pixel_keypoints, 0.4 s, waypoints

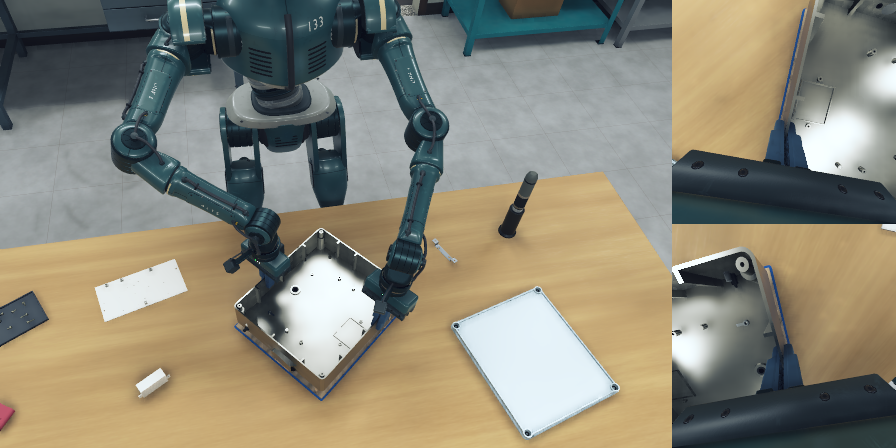R -160 134 1342, -4 62 78, -76 -52 38, 3. L 95 222 1285, -21 74 64, -76 -53 37, 3. Base. Camera 1978, 4 -62 -79

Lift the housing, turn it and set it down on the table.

R427535491432582494427577491 L555584496539635494545641496
